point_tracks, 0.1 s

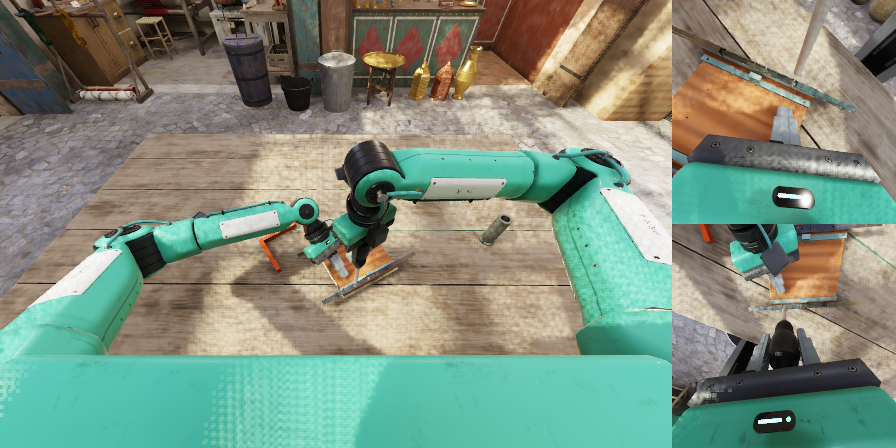R 51 56 497, 0 61 79, 81 -46 36, 38. L 20 138 668, 51 83 24, -71 56 -43, 0. Base. Head 0 52. Camera 643, 0 -61 -79
0: (364.8, 213.0, 0.402)
1: (348.4, 256.6, 0.486)
2: (369.3, 242.9, 0.507)
10: (319.9, 237.3, 0.639)
11: (339.5, 273.6, 0.664)
12: (344.4, 269.0, 0.673)
base: (0.000, 0.000, 0.000)
head: (0.000, 0.908)

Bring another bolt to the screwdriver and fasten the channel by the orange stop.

0: (366.8, 198.3, 0.376)
1: (351.1, 245.8, 0.462)
2: (369.3, 234.2, 0.480)
10: (319.5, 235.4, 0.632)
11: (339.4, 272.1, 0.657)
12: (344.3, 267.5, 0.666)
head: (0.002, 0.908)
